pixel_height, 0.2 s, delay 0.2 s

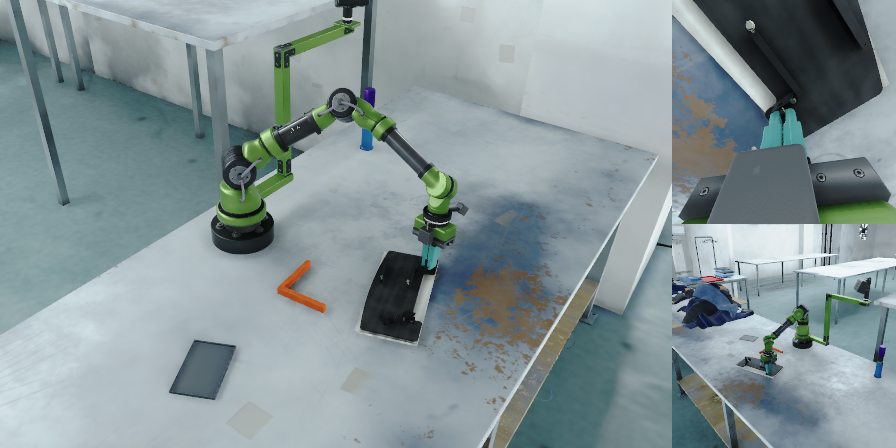R 263 970 1255, -3 100 -4, -72 1 69, 6. Camera 1005, 2 56 83, 100 -3 0

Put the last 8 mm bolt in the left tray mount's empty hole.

R428262032500500500494
